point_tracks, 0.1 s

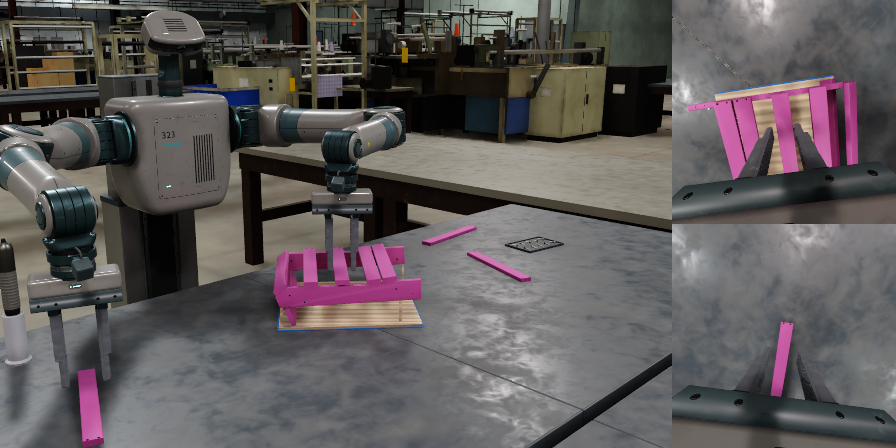R -387 232 1095, 2 97 25, -93 11 -35, 48. L 13 89 1557, 0 97 23, -100 1 -4, 38. Base. Camera 582, -1 -97 -24
0: (76.3, 300.2, 1.064)
1: (107.8, 369.2, 1.106)
2: (61.2, 377.1, 1.083)
10: (340.7, 210.1, 1.529)
11: (327.6, 263.6, 1.556)
12: (354.0, 263.2, 1.558)
base: (0.000, 0.000, 0.000)

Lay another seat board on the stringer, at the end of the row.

0: (79.4, 327.1, 1.074)
1: (110.6, 394.6, 1.115)
2: (64.5, 403.1, 1.092)
10: (354.0, 196.5, 1.544)
11: (340.8, 249.8, 1.570)
12: (366.9, 249.1, 1.575)
